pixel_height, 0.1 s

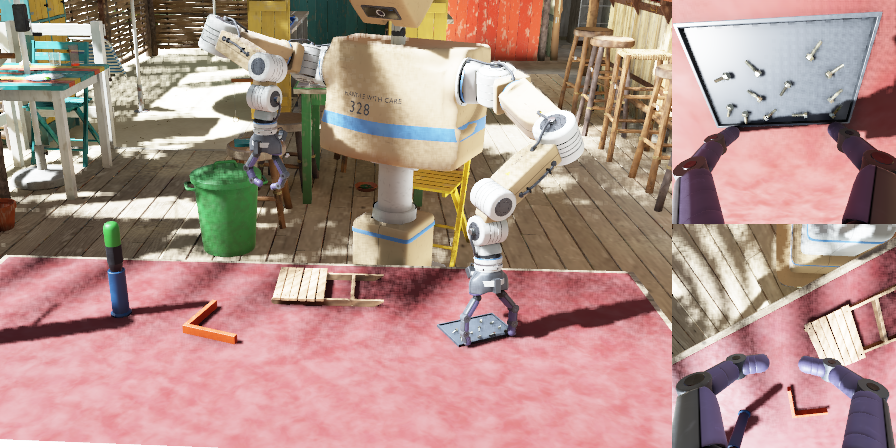R -174 604 1744, -1 100 0, 84 0 -54, 28, tips 0 -22 130, 0 22 130. L 341 810 1372, 7 98 -19, 93 1 37, 97, tips 0 56 146, 0 -57 146. Base. Camera 828, 0 37 93, 100 0 0

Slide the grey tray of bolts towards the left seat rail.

R266188224500500500500t500500500i500501500 L483329014506501502497t500499500i500503501 B500500500
